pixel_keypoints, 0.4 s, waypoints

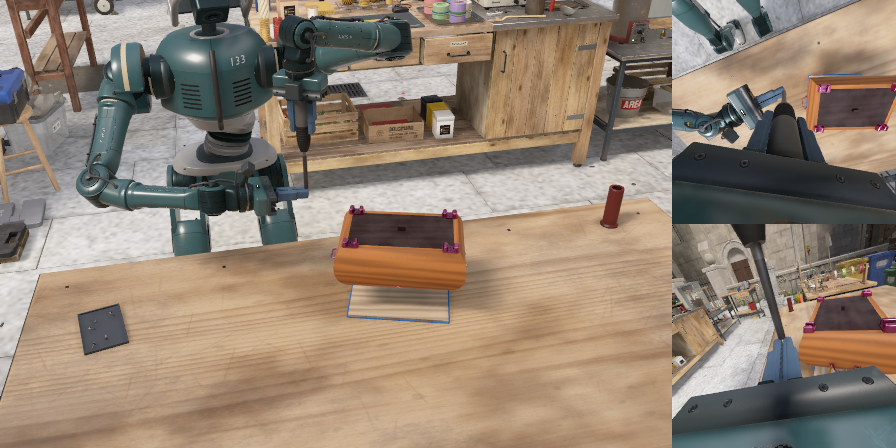R -78 -73 1564, 96 -9 27, 28 50 -82, 1. L -73 -216 1479, 3 85 52, 93 17 -33, 32. Base. Camera 994, -3 -85 -53

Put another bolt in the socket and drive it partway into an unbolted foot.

R416457500465448498467452501 L463273499470352503462350495 B500500500
